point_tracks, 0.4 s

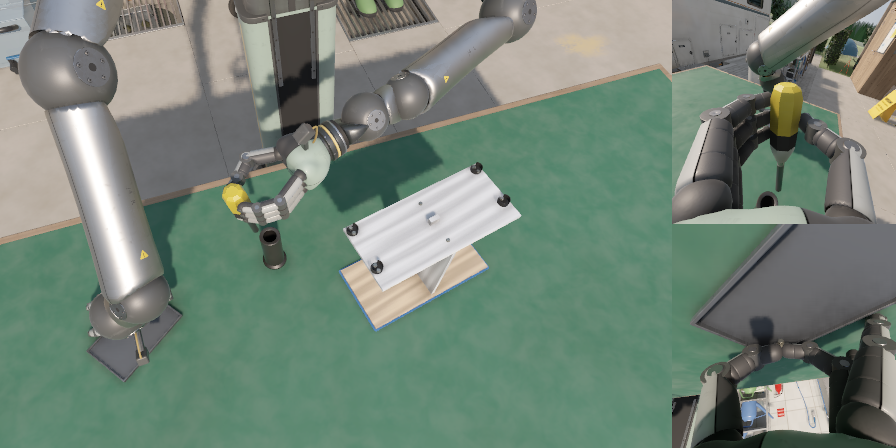R -372 152 899, -27 11 96, -91 29 -29, 0, tips 0 -10 129, 23 91 139, 0 4 131, -23 82 143. L -140 -38 713, -80 57 -18, -60 -76 25, 26, tips 0 24 144, 23 -20 146, 0 -20 146, -23 -20 147. Base. Camera 1634, 2 -49 -87
0: (130.1, 306.5, 0.784)
1: (144.7, 301.1, 0.902)
2: (133.9, 304.6, 0.896)
3: (0.000, -0.010, 0.129)
4: (0.023, 0.091, 0.139)
5: (0.000, 0.004, 0.131)
6: (-0.023, 0.082, 0.143)
10: (306.8, 154.5, 0.734)
11: (233.7, 186.5, 0.719)
12: (250.5, 209.4, 0.707)
13: (0.000, 0.024, 0.144)
14: (0.023, -0.020, 0.146)
15: (0.000, -0.020, 0.146)
16: (-0.023, -0.020, 0.147)
base: (0.000, 0.000, 0.000)

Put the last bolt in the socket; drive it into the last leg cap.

0: (130.2, 306.4, 0.785)
1: (145.1, 300.9, 0.903)
2: (134.0, 304.6, 0.897)
3: (0.000, -0.006, 0.127)
4: (0.023, 0.088, 0.140)
5: (0.000, -0.002, 0.127)
6: (-0.023, 0.079, 0.145)
10: (306.8, 154.5, 0.734)
11: (236.4, 190.1, 0.717)
12: (247.8, 205.7, 0.709)
13: (0.000, 0.000, 0.135)
14: (0.023, -0.007, 0.142)
15: (0.000, -0.006, 0.142)
16: (-0.023, -0.004, 0.141)
